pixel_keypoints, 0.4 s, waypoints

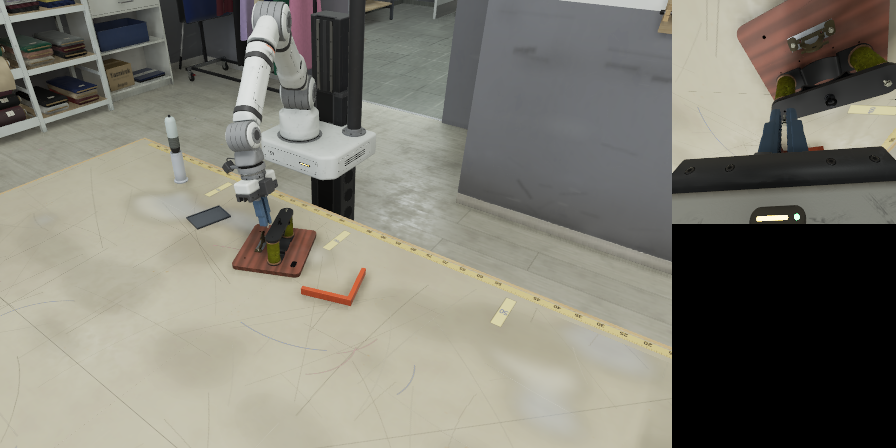R -184 -10 1288, 18 91 38, 51 -42 76, 6. Base. Camera 844, 0 -83 -55

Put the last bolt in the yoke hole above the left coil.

R418440508430506506434502501
